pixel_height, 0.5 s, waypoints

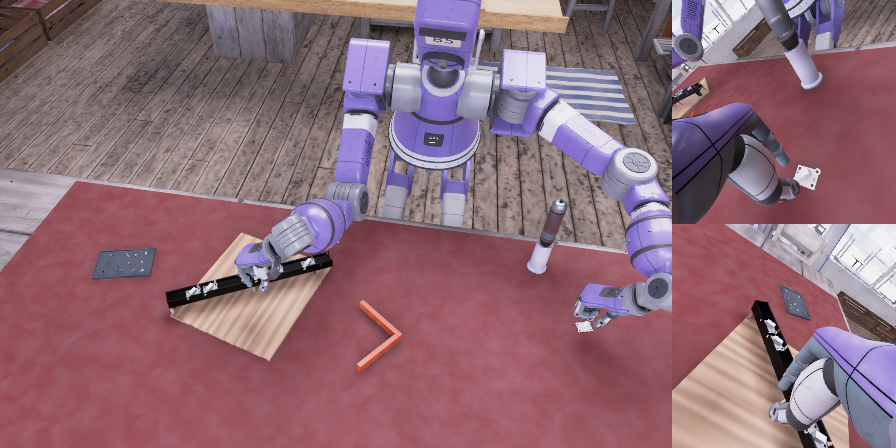R -192 987 810, 0 100 0, -90 0 43, 9, tips 15 30 124, 15 64 125, 6 44 74, -10 40 66. L 577 1037 748, 1 100 0, 74 0 -67, 9, tips 15 -29 125, 15 -64 126, 6 -43 74, -10 -40 66. Base. Camera 1082, 0 70 72, 100 1 0

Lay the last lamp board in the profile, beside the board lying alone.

R254284094500500500499t500500500i500499500m500499500r500500500 L584322016499501501501t500500500i500500500m500500500r500500500 B500500500
